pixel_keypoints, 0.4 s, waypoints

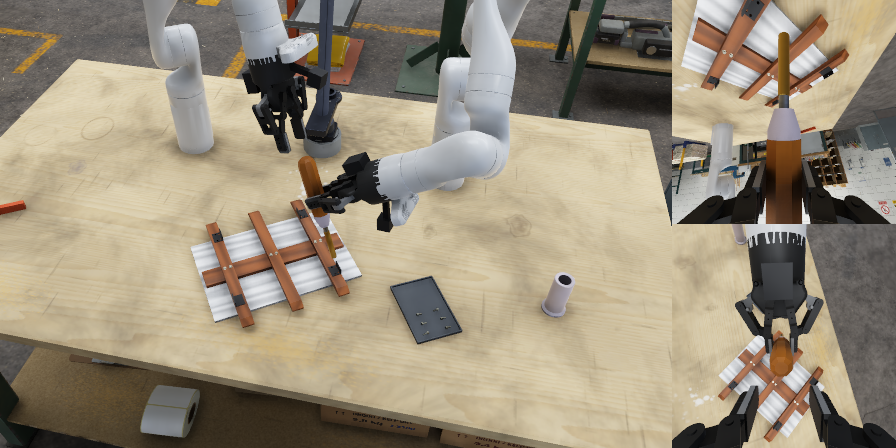R -80 -158 1076, 21 84 50, -44 54 -72, 50. L -26 -51 1129, -80 18 58, -40 56 -73, 30. Camera 1014, 0 -70 -71

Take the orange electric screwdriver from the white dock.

R436266500463352500444378500 L529439501471466506481449500
